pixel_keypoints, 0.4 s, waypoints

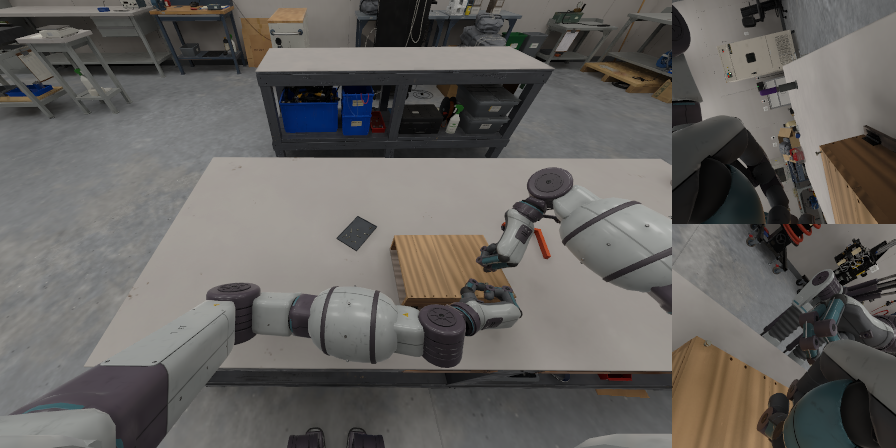R 412 108 660, -38 47 80, -41 69 -60, 0, tips 47 77 128, 30 53 81, 7 50 80. L 387 155 582, 37 -44 82, -93 -21 31, 0, tips 24 -50 132, 28 -66 135, 9 -54 85. Base. Head 0 50. Camera 708, 0 -64 -77

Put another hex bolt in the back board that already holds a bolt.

R679529500t500503498i500499500m500500500 L667652554663597525671603524t500498499i500501500m500500499
